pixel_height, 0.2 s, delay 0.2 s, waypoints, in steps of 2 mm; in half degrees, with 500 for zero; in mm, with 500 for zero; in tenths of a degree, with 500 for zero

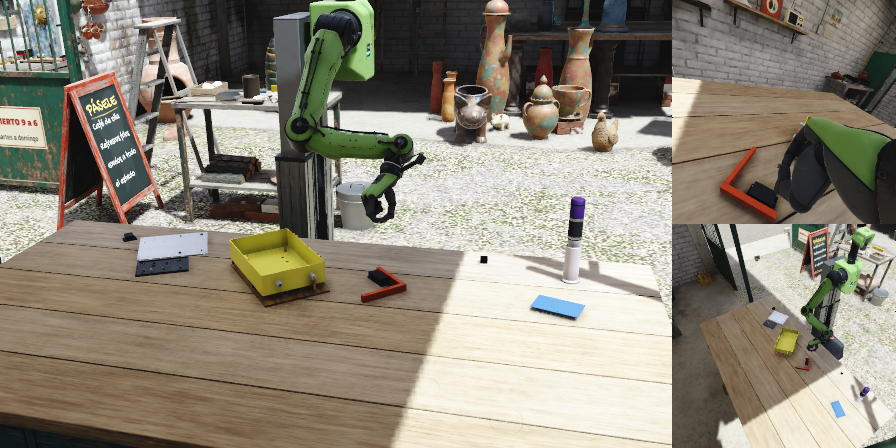R 104 677 1713, 10 95 -30, -84 -8 -53, 0, tips 19 41 105, 19 53 107, 6 45 62, -10 44 56. Base. Camera 1590, -1 37 93, 100 3 0

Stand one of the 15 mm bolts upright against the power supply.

R375225455501498499500t501506496i501497499m500499501r500499500 B500500530
